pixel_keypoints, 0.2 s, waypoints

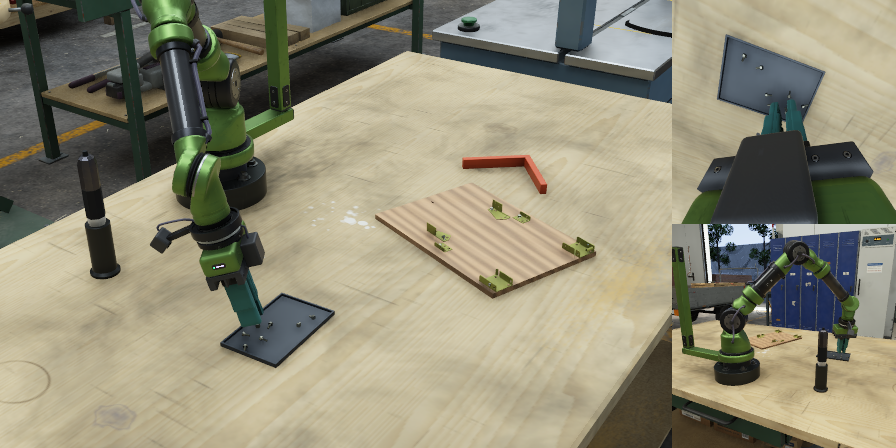R -119 123 1234, 27 85 45, -5 48 -88, 11. Camera 1503, -2 -88 -48

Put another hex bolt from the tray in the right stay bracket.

R372532505415625502412644502
